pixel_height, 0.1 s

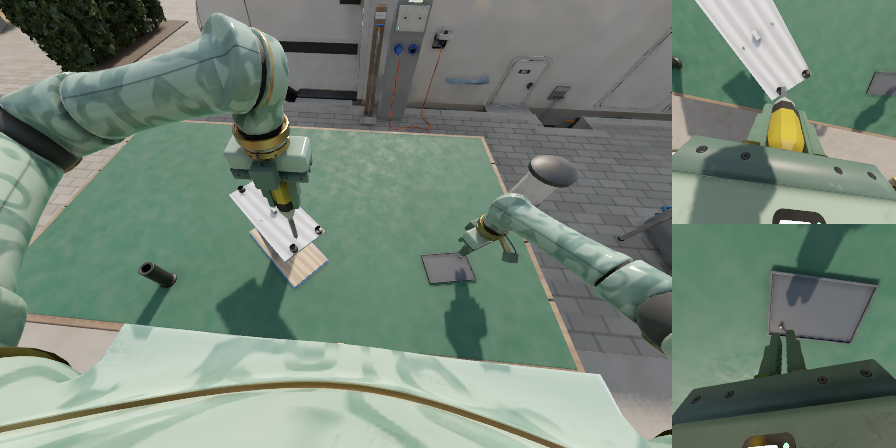R 402 626 309, 0 100 1, -91 0 -42, 8. L -93 316 258, 1 100 1, 100 -1 -8, 33. Base. Head 5 57. Camera 677, 0 84 55, 100 0 0

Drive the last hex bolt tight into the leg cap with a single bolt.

R465250050500500500492 L283200361500500500467 B500500500
